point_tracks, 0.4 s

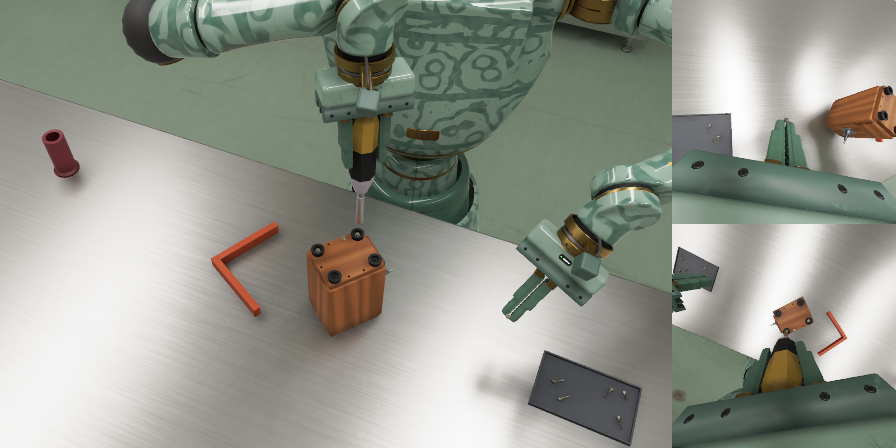R 36 -90 857, 2 72 69, -97 18 -16, 33. L 246 119 919, -55 72 42, -71 -67 22, 2. Base. Camera 933, 0 -63 -78
0: (363.5, 71.0, 0.774)
1: (382.8, 149.6, 0.861)
2: (342.9, 156.5, 0.853)
10: (574.2, 247.8, 0.868)
11: (507.2, 303.4, 0.921)
12: (519.2, 314.3, 0.917)
base: (0.000, 0.000, 0.000)

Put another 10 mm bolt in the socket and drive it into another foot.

0: (393.9, 67.0, 0.769)
1: (397.9, 148.7, 0.853)
2: (383.0, 151.3, 0.850)
10: (534.2, 216.5, 0.917)
11: (463.4, 267.1, 0.947)
12: (472.5, 277.9, 0.940)
